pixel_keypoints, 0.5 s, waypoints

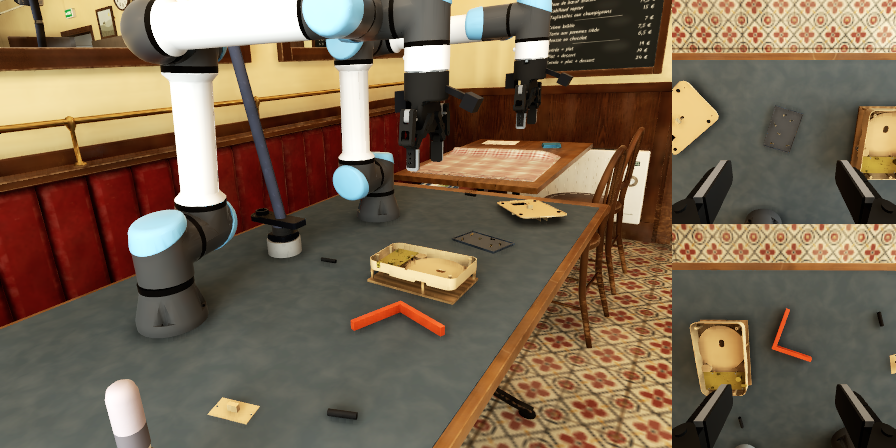R 160 -116 814, 5 95 31, -61 28 -74, 85. L 482 -260 1154, 6 95 32, -61 29 -74, 85. Camera 1257, -6 -95 -32

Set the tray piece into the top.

R585299486592400469576409508 L691274510685350523692345497
